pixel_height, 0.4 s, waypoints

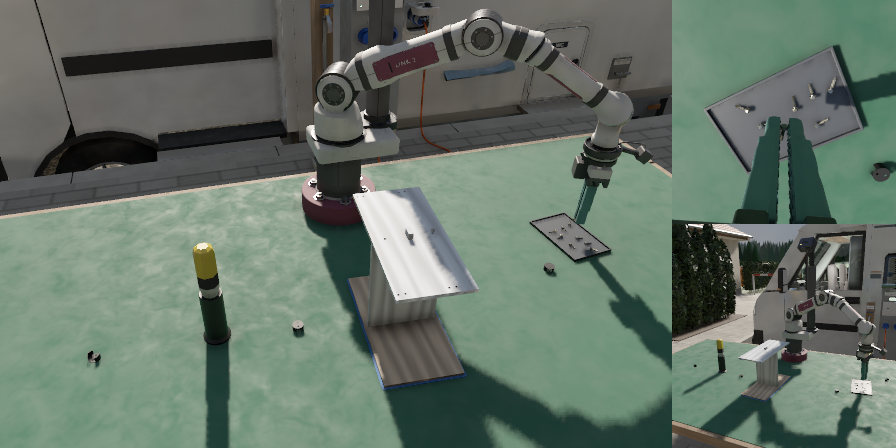R 514 688 994, 0 100 3, -17 3 -99, 6. Camera 745, 0 58 81, 100 0 0

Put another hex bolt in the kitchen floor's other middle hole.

R548188161523482493494
